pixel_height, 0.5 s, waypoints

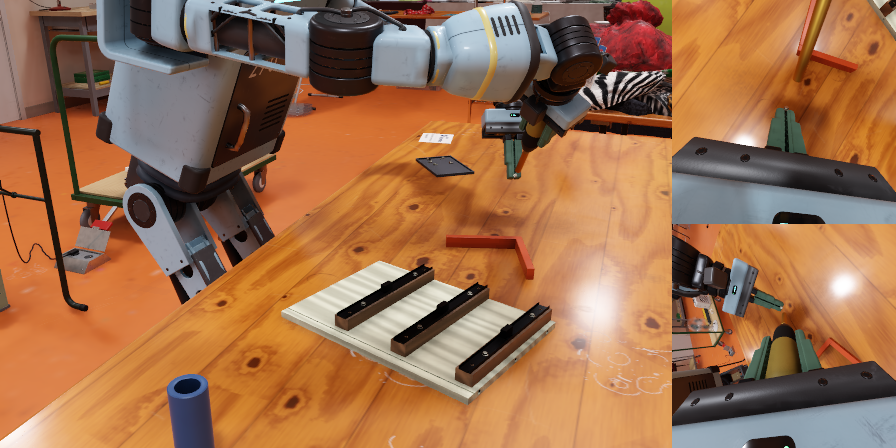R 326 261 1060, 4 71 70, 60 55 -58, 32. L 336 376 1202, -2 87 -49, -100 0 5, 2. Base. Camera 471, -1 37 93, 100 2 0

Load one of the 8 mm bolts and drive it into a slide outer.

R534131206500500500468 L513172094500500500498 B500500500
